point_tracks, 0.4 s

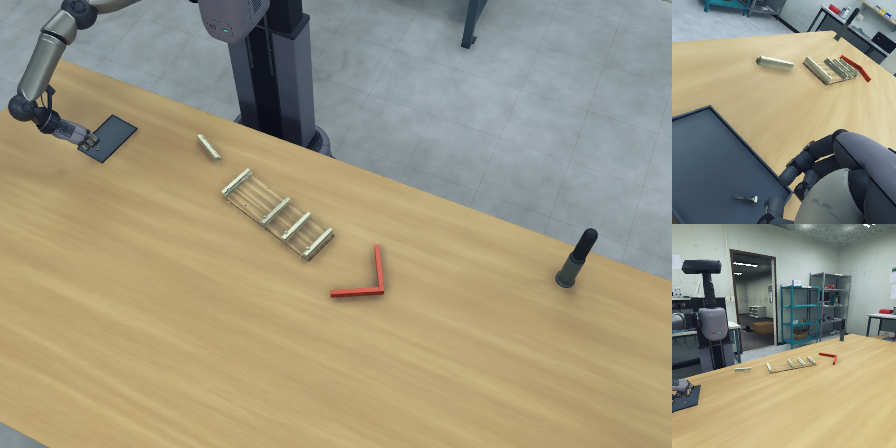R -680 -227 1927, 12 29 95, 92 31 -21, 5, tips 15 27 90, 15 52 92, 5 37 62, -9 34 55. Base. Camera 1552, -1 -53 -85
0: (67.3, 122.5, 1.812)
1: (84.6, 139.6, 1.929)
2: (92.3, 142.2, 1.924)
3: (0.015, 0.027, 0.090)
4: (0.015, 0.052, 0.092)
5: (0.005, 0.037, 0.062)
6: (-0.009, 0.034, 0.055)
base: (0.000, 0.000, 0.000)

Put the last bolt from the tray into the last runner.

0: (76.1, 128.2, 1.844)
1: (92.5, 144.5, 1.960)
2: (100.4, 147.2, 1.955)
4: (0.015, 0.052, 0.091)
